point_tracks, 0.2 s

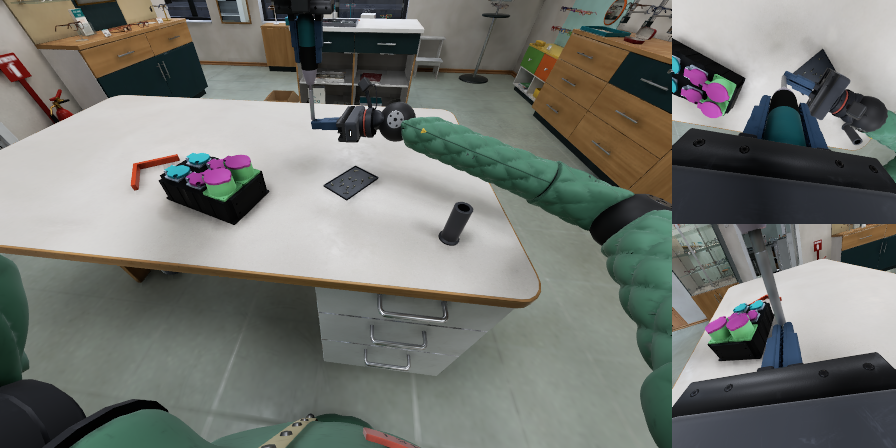R -51 -265 655, -95 -10 30, 29 -69 67, 2. L -61 -373 548, 1 69 72, 99 8 -9, 36. Base. Camera 459, 0 -70 -72
0: (360.1, 122.1, 0.619)
1: (314.5, 124.8, 0.648)
2: (317.3, 121.4, 0.662)
10: (302.0, -21.0, 0.461)
11: (319.9, 55.2, 0.546)
12: (295.2, 54.7, 0.550)
base: (0.000, 0.000, 0.000)

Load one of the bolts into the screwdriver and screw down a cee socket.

0: (360.3, 121.9, 0.619)
1: (314.6, 124.4, 0.647)
2: (317.5, 120.8, 0.662)
10: (302.1, -20.6, 0.462)
11: (318.5, 55.6, 0.546)
12: (296.4, 55.0, 0.550)
